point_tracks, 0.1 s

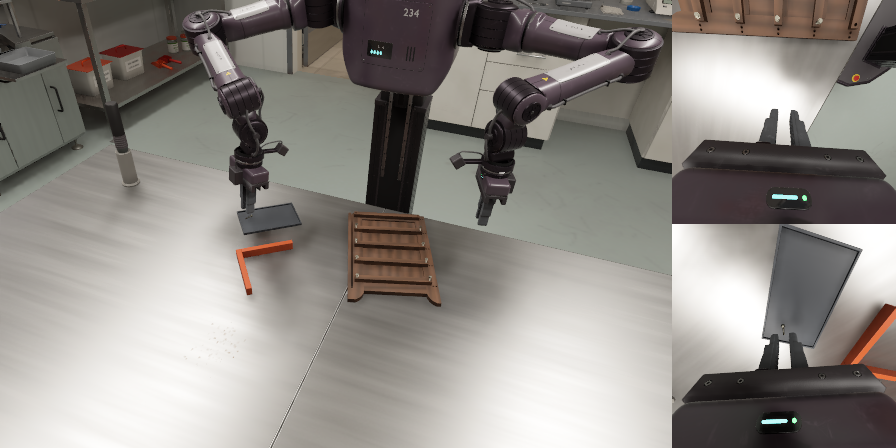R -222 -45 1187, -13 82 55, 62 50 -61, 14. L 336 -16 1088, -4 80 60, 7 -60 80, 16. Base. Camera 1490, 4 -80 -60
0: (247.9, 162.3, 1.121)
1: (243.2, 201.8, 1.198)
2: (250.1, 208.3, 1.177)
10: (493.8, 170.9, 1.016)
11: (479.8, 211.5, 1.103)
12: (482.5, 220.7, 1.074)
base: (0.000, 0.000, 0.000)

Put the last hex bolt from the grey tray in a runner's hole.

0: (251.2, 165.3, 1.132)
1: (246.4, 204.3, 1.209)
2: (253.2, 210.8, 1.188)
